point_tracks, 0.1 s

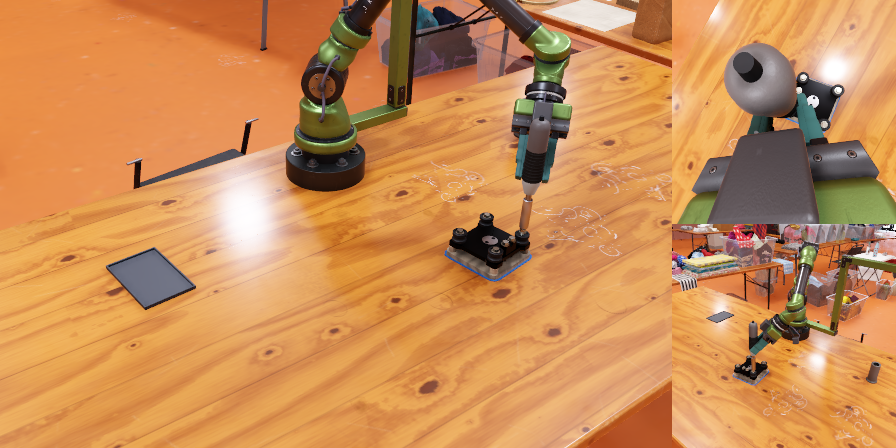R 337 -87 1336, -18 98 -11, -96 -16 22, 33. Camera 815, 1 -84 -54
0: (542.3, 105.2, 1.349)
1: (547.4, 174.7, 1.330)
2: (515.7, 170.3, 1.342)

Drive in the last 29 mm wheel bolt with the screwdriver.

0: (542.2, 106.3, 1.350)
1: (537.3, 174.3, 1.335)
2: (525.4, 172.6, 1.340)
